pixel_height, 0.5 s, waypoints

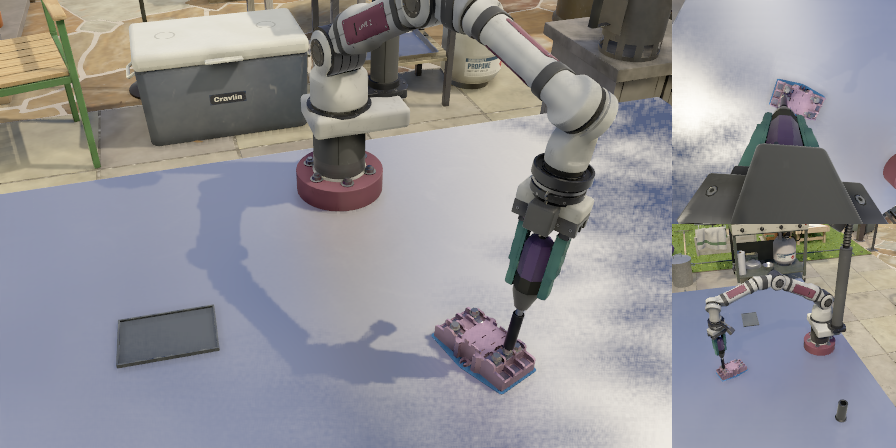R 242 581 657, -9 100 -3, -78 -5 62, 34. Camera 744, -1 59 80, 100 1 0

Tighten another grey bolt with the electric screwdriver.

R527283159500500500490
